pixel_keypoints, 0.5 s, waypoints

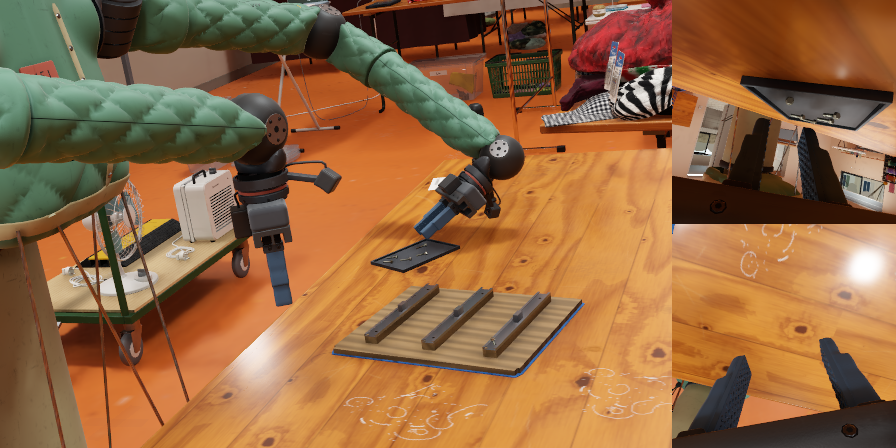R -71 81 1286, 15 95 28, 13 26 -96, 60. L 173 11 1957, -73 68 -5, 28 24 -93, 26. Camera 635, -15 -95 -29

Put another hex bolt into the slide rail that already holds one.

R428459500442578500447607500 L631448503591513504584506499
